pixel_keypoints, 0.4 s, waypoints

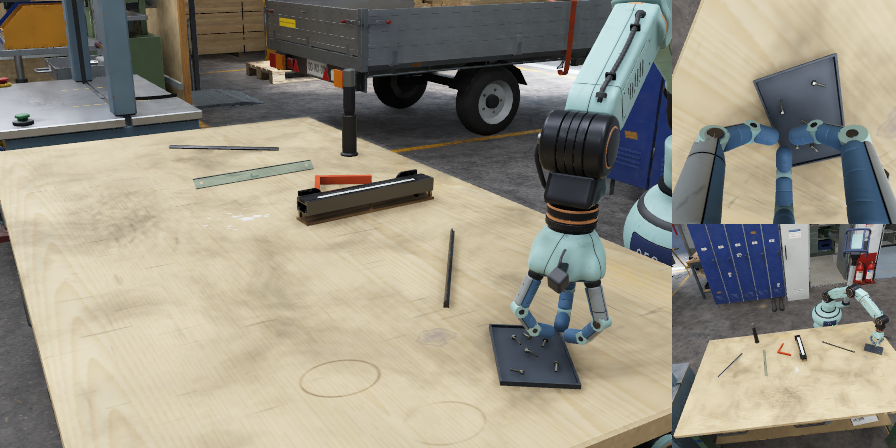R 285 143 924, 1 94 34, -59 -27 76, 15, tips 0 -15 132, 13 7 132, -13 8 132. Base. Camera 489, -1 -94 -34

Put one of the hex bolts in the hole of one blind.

R728542500734680498706664500t500500500i500500500m500500500 B500500500
